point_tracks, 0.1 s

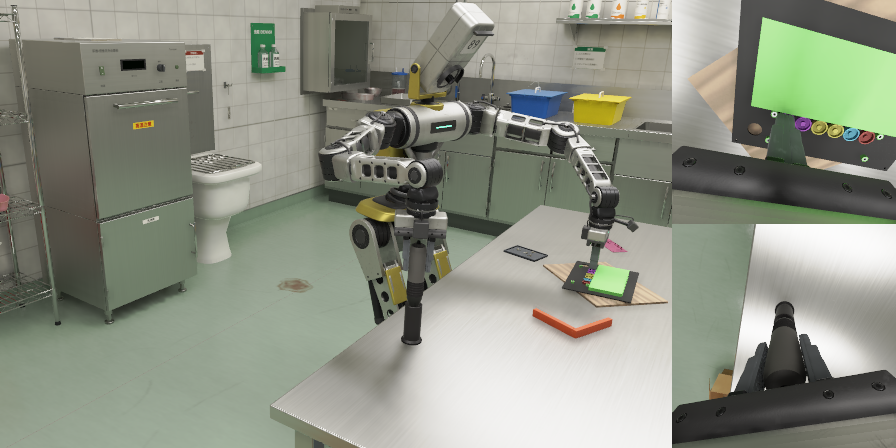R 179 92 1327, -3 95 30, 100 6 -8, 38. L 762 121 1770, -2 95 32, -51 27 -82, 0. Base. Camera 1443, 2 -95 -31
0: (420.1, 212.5, 1.291)
1: (402.9, 263.5, 1.329)
2: (429.0, 265.2, 1.325)
10: (599.2, 225.5, 1.731)
11: (592.0, 264.9, 1.761)
12: (593.0, 262.7, 1.778)
base: (0.000, 0.000, 0.000)

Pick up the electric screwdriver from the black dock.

0: (420.1, 212.5, 1.291)
1: (405.2, 263.6, 1.329)
2: (426.7, 265.0, 1.325)
10: (599.7, 222.2, 1.728)
11: (591.6, 263.5, 1.745)
12: (594.3, 257.9, 1.788)
